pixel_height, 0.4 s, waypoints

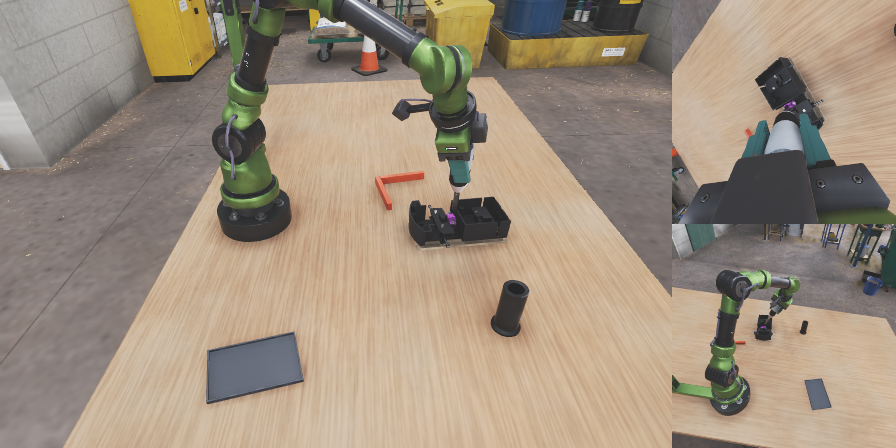R 211 373 659, 32 89 33, -28 43 -86, 40. Camera 579, -3 60 80, 100 5 0

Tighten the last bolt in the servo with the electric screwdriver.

R461141221465501509490
